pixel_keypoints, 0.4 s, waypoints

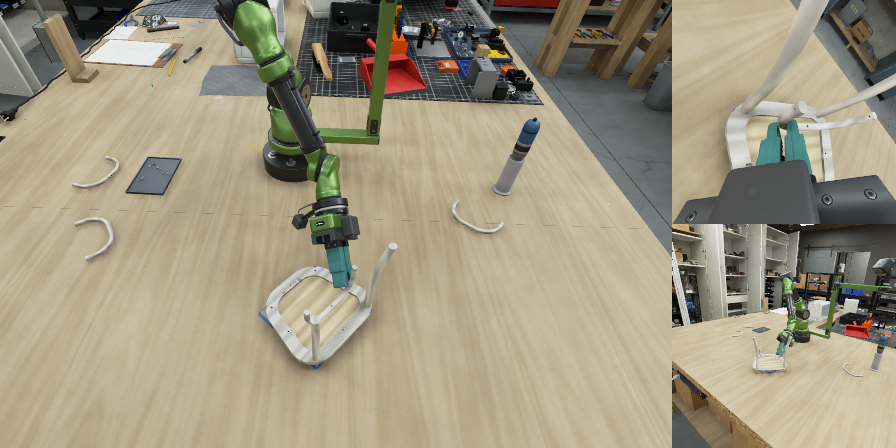R 13 106 685, 17 98 -11, -48 -2 -88, 8. Camera 656, 3 -68 -73

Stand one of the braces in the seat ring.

R501510518513601512508603522
